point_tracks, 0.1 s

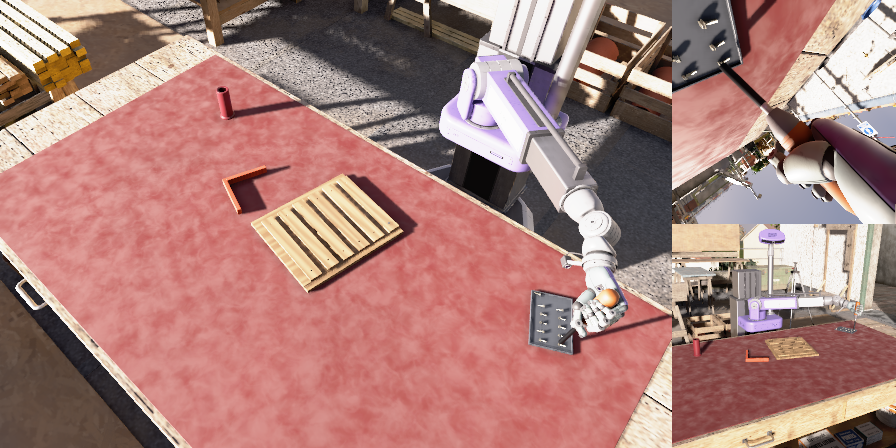R 482 207 1030, -75 52 -41, 62 76 -19, 0, tips 36 65 102, 19 31 73, 6 29 74, -8 26 70, -20 27 70. Base. Camera 1092, 0 -63 -77
0: (611.0, 293.0, 1.078)
1: (574.7, 323.5, 1.031)
2: (581.9, 331.6, 1.028)
3: (0.036, 0.065, 0.102)
4: (0.019, 0.031, 0.073)
5: (0.006, 0.029, 0.074)
6: (-0.008, 0.026, 0.070)
7: (-0.020, 0.027, 0.070)
base: (0.000, 0.000, 0.000)

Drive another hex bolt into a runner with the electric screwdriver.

0: (611.1, 293.1, 1.078)
1: (574.7, 323.7, 1.032)
2: (581.8, 331.8, 1.028)
3: (0.034, 0.070, 0.099)
4: (0.019, 0.030, 0.058)
5: (0.005, 0.029, 0.072)
6: (-0.009, 0.029, 0.052)
7: (-0.017, 0.027, 0.051)
